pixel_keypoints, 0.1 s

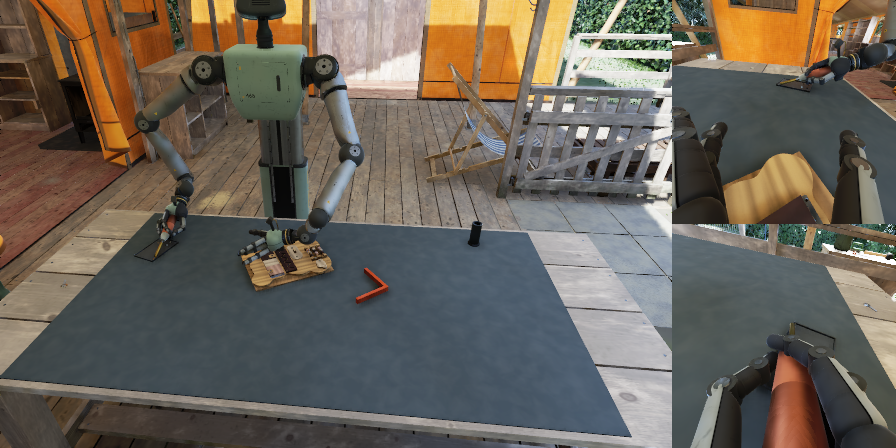R -683 39 1753, -8 82 -57, -97 -18 -13, 24, tips 0 -13 142, 23 -9 143, 0 29 147, -23 -1 145. L -334 69 1620, -97 13 19, 10 -51 85, 126, tips 0 76 145, 23 -102 130, 0 -74 147, -23 -102 129. Base. Camera 987, 0 -86 -52

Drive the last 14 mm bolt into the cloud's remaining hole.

R342477499337515500330512499t500526484i500500500m500470489r500497498 L441520500t500500500i500499498 B500500500
